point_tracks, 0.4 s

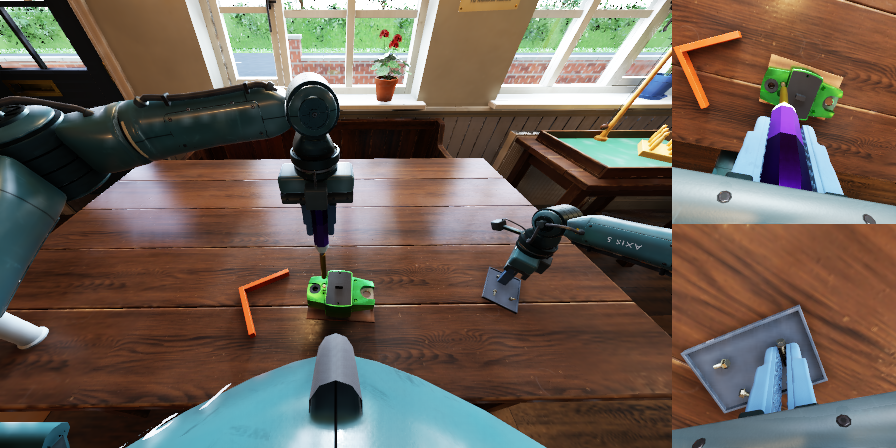R 456 146 605, 0 73 68, 70 -49 52, 7. L -29 6 418, 1 73 68, 100 -2 1, 28. Base. Head 0 43. Camera 536, 0 -73 -68
0: (530.2, 248.1, 0.523)
1: (502.2, 280.2, 0.598)
2: (505.2, 274.1, 0.612)
10: (315.3, 168.7, 0.336)
11: (332.4, 226.1, 0.418)
12: (306.7, 226.6, 0.418)
base: (0.000, 0.000, 0.000)
head: (-0.001, 0.752)

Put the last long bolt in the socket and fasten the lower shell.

0: (528.7, 247.2, 0.525)
1: (501.4, 278.6, 0.602)
2: (503.7, 274.0, 0.612)
10: (315.3, 168.3, 0.336)
11: (325.2, 226.0, 0.418)
12: (313.8, 226.2, 0.417)
